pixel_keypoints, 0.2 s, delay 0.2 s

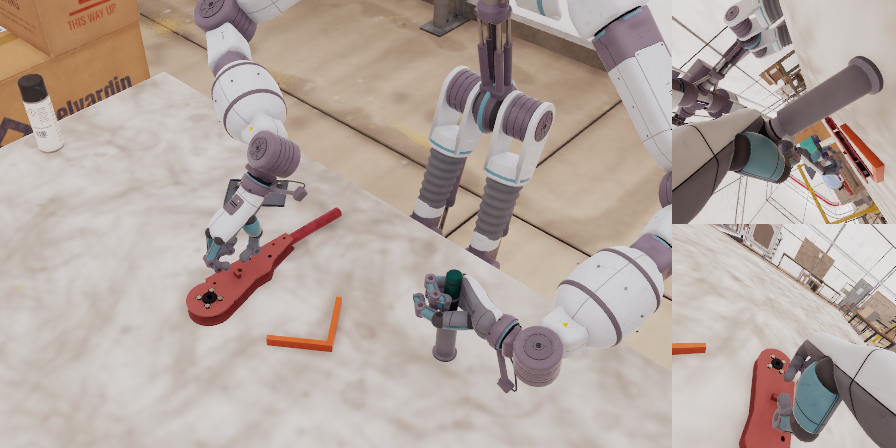R -213 85 1638, -3 78 62, -82 34 -46, 11, tips 24 36 133, 26 80 135, 8 54 93. L 135 132 1427, -99 -10 10, -14 72 -68, 0, tips 47 -75 129, 30 -49 81, 7 -48 80. Base. Camera 1970, -3 -75 -66

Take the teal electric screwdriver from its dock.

R395492500404556499393562501t500500500i500501500m500500500 L638613495572608495573595495t499497498i501492492m501496497 B500500500
